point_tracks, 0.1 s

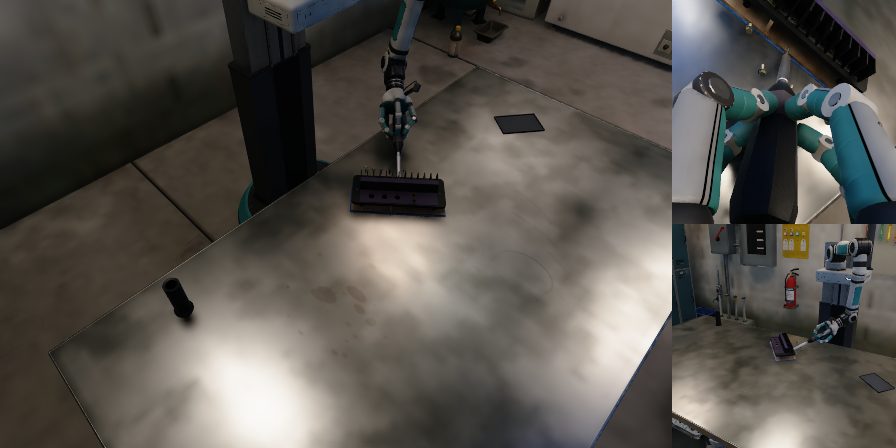R 195 -288 1416, 1 98 -22, -94 8 32, 26, tips 0 -22 143, 15 -5 143, 5 17 142, -19 15 144, -25 -11 145. Base. Camera 973, -1 -65 -76
0: (394.5, 98.6, 1.442)
1: (403.2, 131.9, 1.408)
2: (388.9, 134.0, 1.423)
3: (0.000, -0.022, 0.143)
4: (0.015, -0.005, 0.143)
5: (0.005, 0.017, 0.142)
6: (-0.019, 0.015, 0.144)
7: (-0.025, -0.011, 0.145)
base: (0.000, 0.000, 0.000)

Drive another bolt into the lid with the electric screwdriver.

0: (394.6, 98.4, 1.440)
1: (400.9, 132.1, 1.409)
2: (391.4, 133.5, 1.419)
3: (-0.001, 0.002, 0.127)
4: (-0.013, 0.002, 0.122)
5: (-0.007, -0.011, 0.119)
6: (0.002, -0.018, 0.113)
7: (0.012, 0.007, 0.113)
